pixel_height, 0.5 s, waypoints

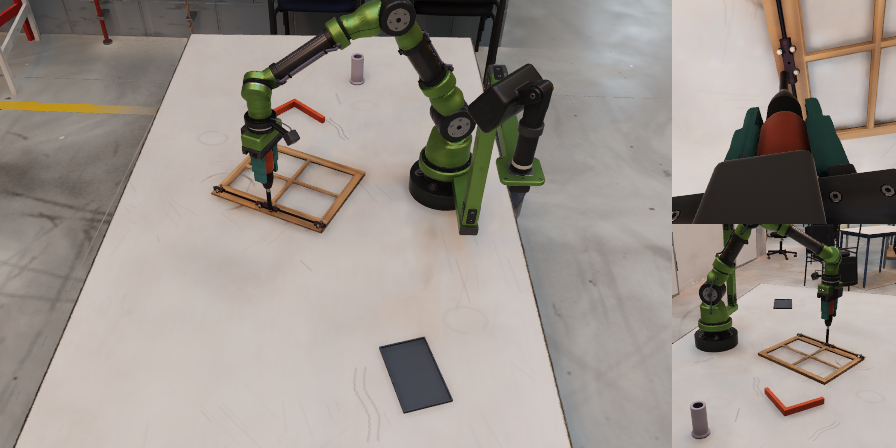R -164 909 1125, 0 100 -1, 45 1 89, 38. Camera 1043, 0 69 72, 100 1 0

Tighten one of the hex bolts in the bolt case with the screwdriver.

R266170133501499500462
